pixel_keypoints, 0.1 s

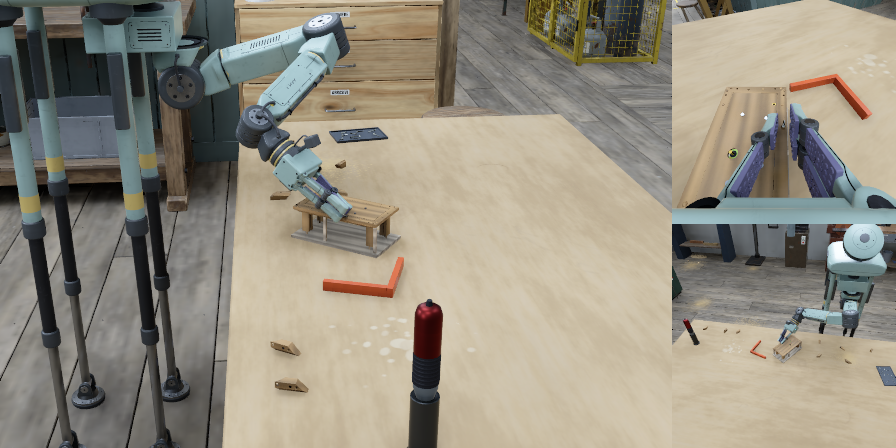R 9 -34 1718, 72 68 -15, -50 35 -79, 15. Base. Camera 760, 0 -91 -41

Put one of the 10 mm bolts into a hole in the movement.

R456426507506471500498479501 B500500500
